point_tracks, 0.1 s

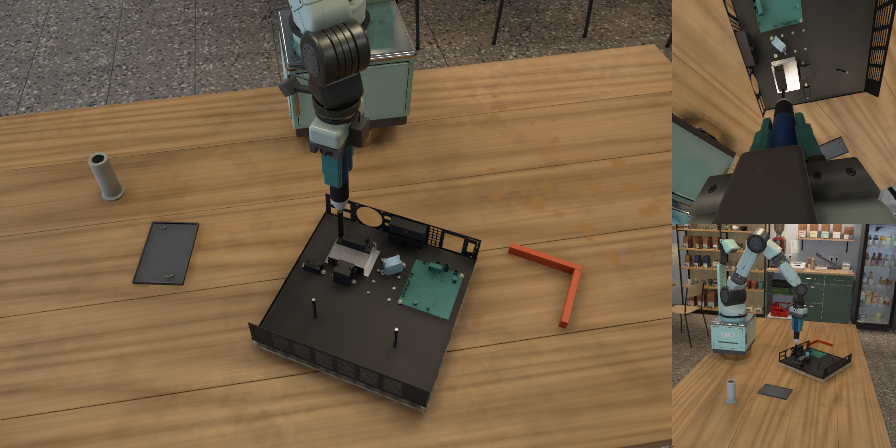R 4 -87 944, 2 63 77, -41 71 -57, 32. Camera 892, -2 -64 -76
0: (335.9, 111.7, 0.851)
1: (344.1, 159.2, 0.958)
2: (330.9, 180.3, 0.929)

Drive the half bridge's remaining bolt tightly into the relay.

0: (337.2, 110.6, 0.851)
1: (339.2, 164.7, 0.949)
2: (336.7, 173.7, 0.936)
